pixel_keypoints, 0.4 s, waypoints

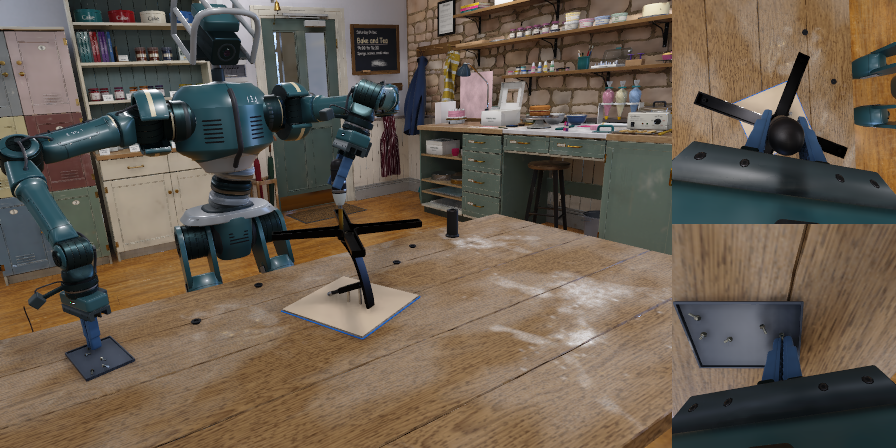R -536 263 1031, 6 96 27, -84 -10 54, 2. L -1 -98 1080, -36 92 14, -27 -25 93, 34. Base. Camera 515, -6 -96 -27

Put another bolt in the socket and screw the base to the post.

R247585500264661497259659492 L517361499498433484500436514 B500500500
